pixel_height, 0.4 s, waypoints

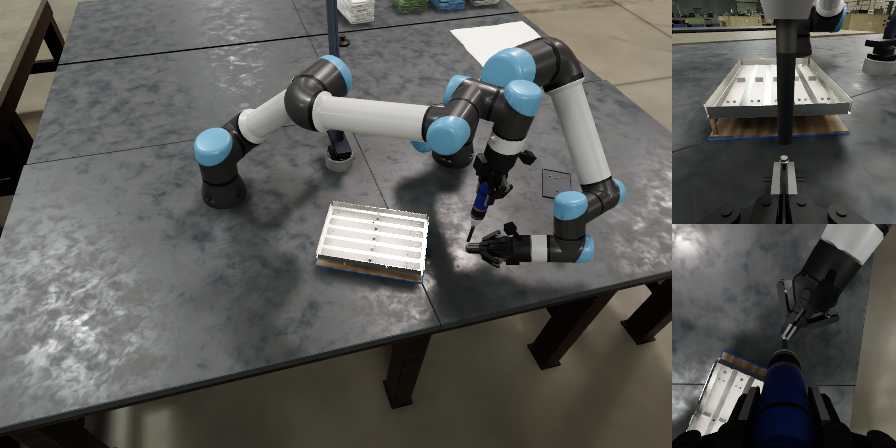R 383 795 824, -3 100 0, 25 1 -97, 38. L 402 1012 816, -92 31 25, 26 0 96, 2. Camera 1076, 0 74 67, 100 0 0

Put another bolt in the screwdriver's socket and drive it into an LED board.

R484195266500499500463 L474247064500500500498
